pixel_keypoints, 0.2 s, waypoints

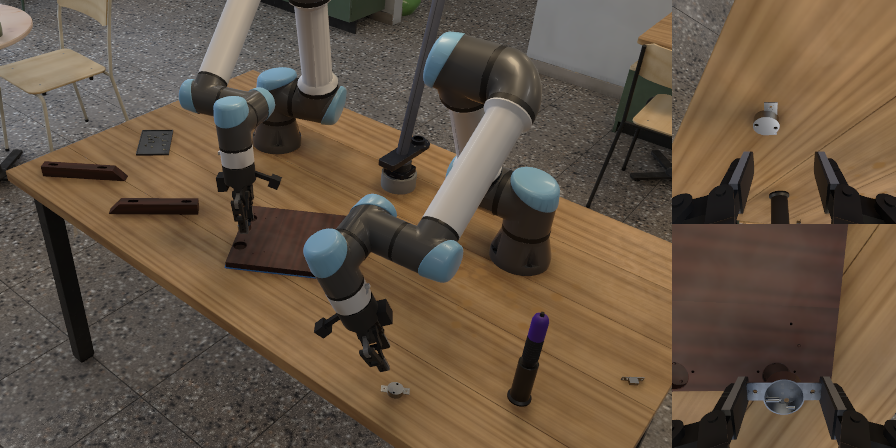R -216 -12 1722, 6 87 49, -8 50 -86, 56. L 88 247 1390, 39 73 57, 6 -64 77, 49. Camera 1866, 4 -81 -59

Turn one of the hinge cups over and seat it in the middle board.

R394438505407490506401513513 L521628503545675498544713496
